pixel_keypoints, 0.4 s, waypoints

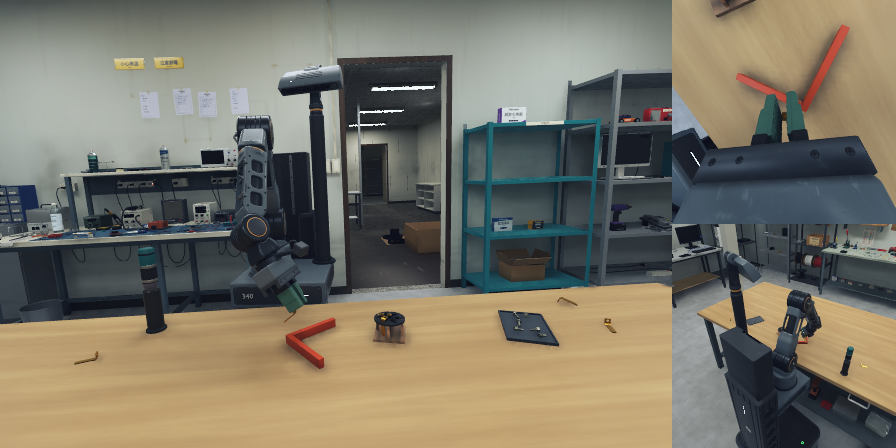R -90 177 733, 56 83 -2, -33 20 -92, 11. Base. Camera 369, -4 -99 -15

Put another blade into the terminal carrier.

R449560547494596521491601530 B500500500
